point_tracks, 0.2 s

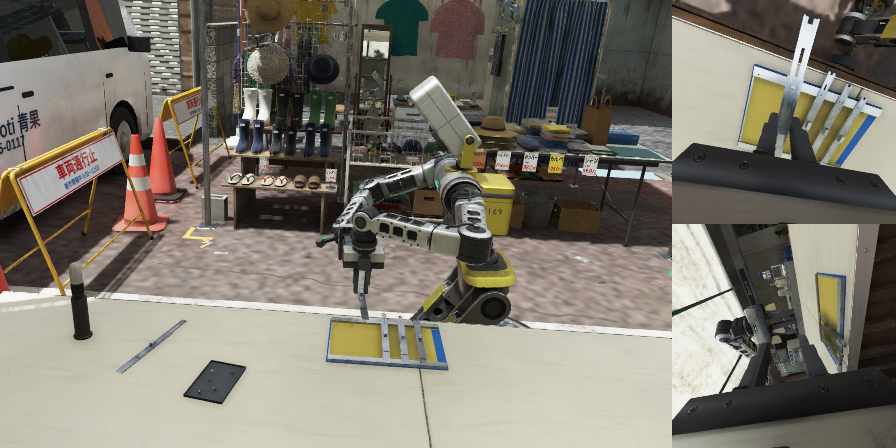R 39 92 1781, 7 35 -93, -4 94 35, 40. L 69 181 1599, -5 93 36, 100 3 6, 18. Base. Camera 1608, 5 -94 -34
0: (344.2, 238.3, 1.893)
1: (348.1, 243.8, 1.771)
2: (347.1, 261.5, 1.792)
10: (362.9, 248.4, 1.556)
11: (366.5, 287.8, 1.601)
12: (353.1, 287.5, 1.598)
base: (0.000, 0.000, 0.000)

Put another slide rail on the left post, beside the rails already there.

10: (369.2, 260.6, 1.553)
11: (369.6, 299.9, 1.596)
12: (362.4, 299.6, 1.595)
